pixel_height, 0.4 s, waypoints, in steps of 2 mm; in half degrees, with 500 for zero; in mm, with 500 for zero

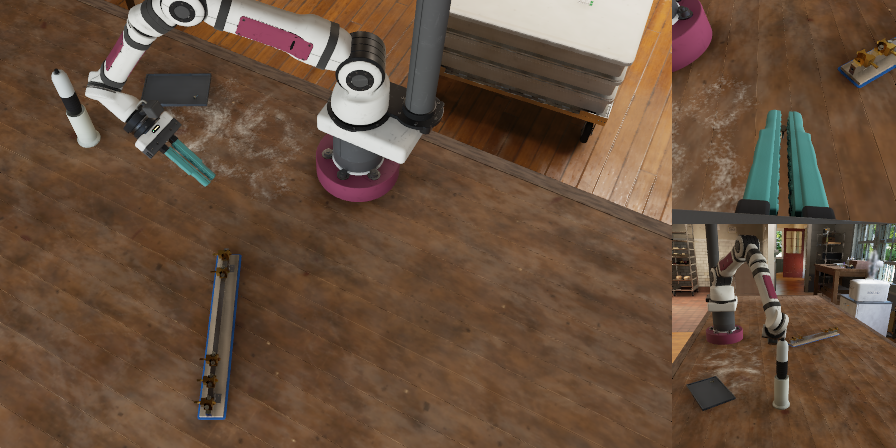R -258 1019 780, 71 57 -41, -57 13 -81, 6. Camera 1848, -1 84 55, 100 1 0

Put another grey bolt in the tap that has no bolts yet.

R232225415464491469501
